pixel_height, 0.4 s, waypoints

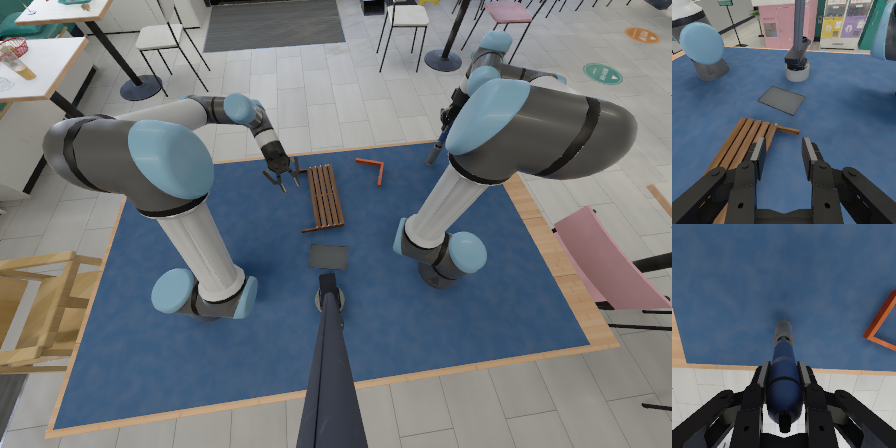R 448 627 727, 0 100 0, -98 0 -18, 30. L -168 672 481, 43 53 -73, -89 9 -45, 40. Camera 843, 0 90 43, 100 0 0

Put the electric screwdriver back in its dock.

R447128200500500499470 L289183170500500500500
